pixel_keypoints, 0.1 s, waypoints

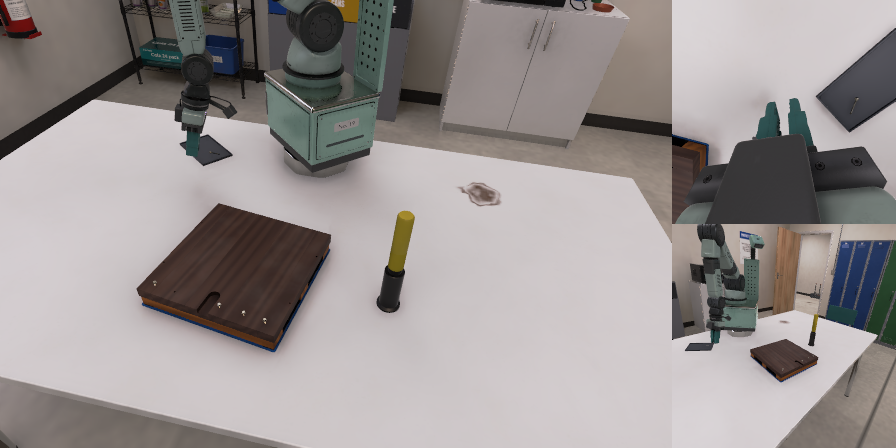R -379 -198 1131, -25 78 58, -12 -62 78, 15. Camera 684, 5 -76 -65

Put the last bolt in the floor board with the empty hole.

R358308533358374538361366532
